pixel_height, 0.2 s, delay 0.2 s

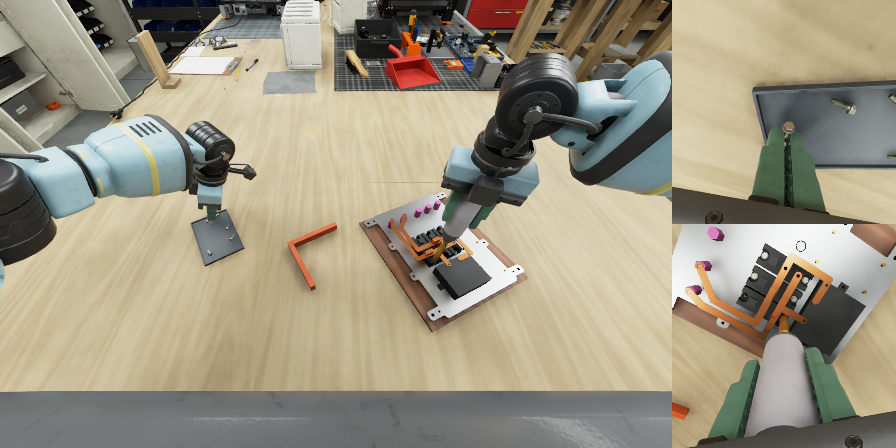R 220 341 281, 0 100 0, 93 0 -37, 36. L -322 497 421, -33 94 -8, 23 0 -97, 3. Base. Head 0 52. Camera 527, 0 79 61, 100 0 0

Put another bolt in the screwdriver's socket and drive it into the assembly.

R460216186500500500484 L210211037500500500497 B500500500
